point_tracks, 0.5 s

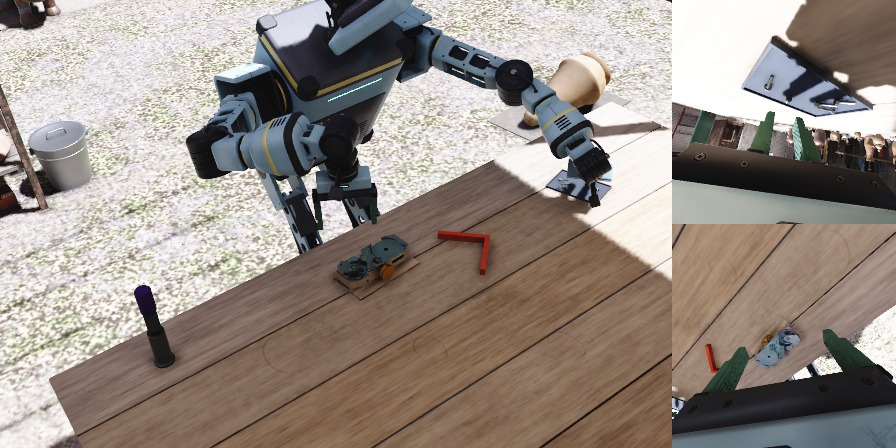R 24 -8 1659, 8 78 62, -99 11 -1, 104. L 682 -136 2094, 27 3 96, -96 -11 27, 26. Base. Camera 1288, -8 -78 -62
0: (341.8, 173.2, 1.585)
1: (374.7, 216.0, 1.659)
2: (317.3, 222.3, 1.658)
10: (589.4, 168.3, 1.979)
11: (578.3, 171.9, 2.100)
12: (596.2, 173.5, 2.088)
base: (0.000, 0.000, 0.000)

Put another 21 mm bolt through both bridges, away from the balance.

0: (341.9, 173.3, 1.585)
1: (374.6, 216.2, 1.660)
2: (317.3, 222.3, 1.659)
10: (588.8, 171.4, 1.983)
11: (577.7, 174.8, 2.105)
12: (595.6, 176.4, 2.093)
